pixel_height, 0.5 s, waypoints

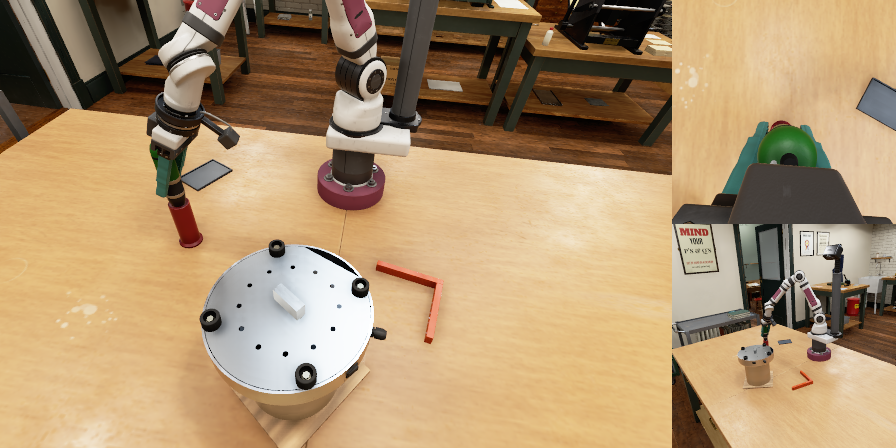R -289 401 516, -39 92 7, 19 1 98, 35. Camera 552, 3 69 72, 100 -5 0

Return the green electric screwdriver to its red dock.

R168182150501500500523
